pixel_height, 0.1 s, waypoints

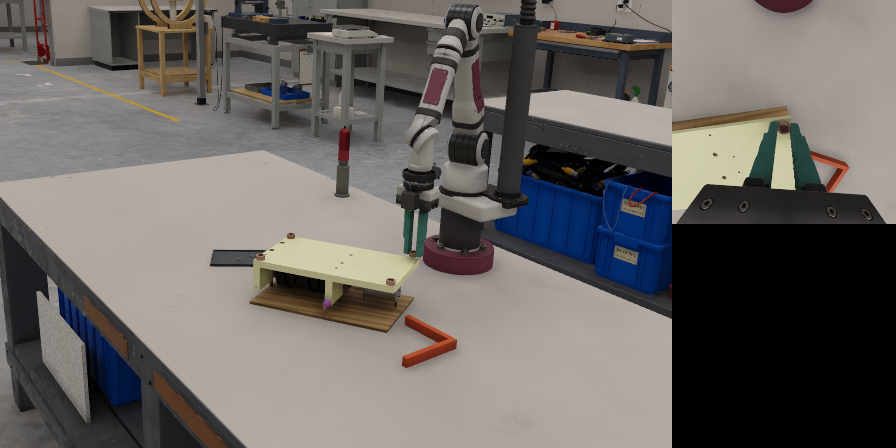R 186 583 1567, 0 100 0, 81 0 -59, 18. Camera 699, 1 32 95, 100 -4 0

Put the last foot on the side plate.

R413251111500500500482
